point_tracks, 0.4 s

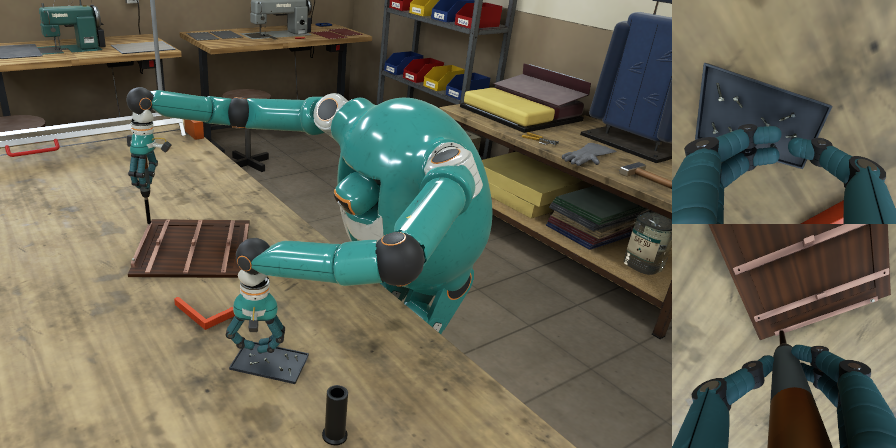R -543 -120 1742, -7 90 43, -22 41 -89, 18, tips 0 -18 143, 12 16 144, -12 20 145. L -172 269 1315, -4 88 47, -100 -3 -3, 7, tips 0 13 129, 12 -11 130, -12 -12 130. Base. Camera 890, 5 -88 -47
0: (142.2, 140.6, 1.690)
1: (148.1, 178.6, 1.759)
2: (141.5, 183.2, 1.725)
3: (0.000, -0.018, 0.143)
4: (0.012, 0.016, 0.144)
5: (-0.012, 0.020, 0.145)
10: (254.4, 302.3, 1.258)
11: (249.2, 347.7, 1.315)
12: (261.7, 348.0, 1.315)
13: (0.000, 0.013, 0.129)
14: (0.012, -0.011, 0.130)
15: (-0.012, -0.012, 0.130)
base: (0.000, 0.000, 0.000)

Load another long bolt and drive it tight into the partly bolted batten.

0: (142.5, 145.4, 1.697)
1: (147.4, 184.0, 1.759)
2: (143.4, 186.8, 1.738)
3: (0.000, 0.009, 0.130)
4: (0.012, -0.003, 0.136)
5: (-0.012, -0.003, 0.136)
10: (253.6, 302.0, 1.258)
11: (248.5, 347.4, 1.314)
12: (260.9, 347.7, 1.315)
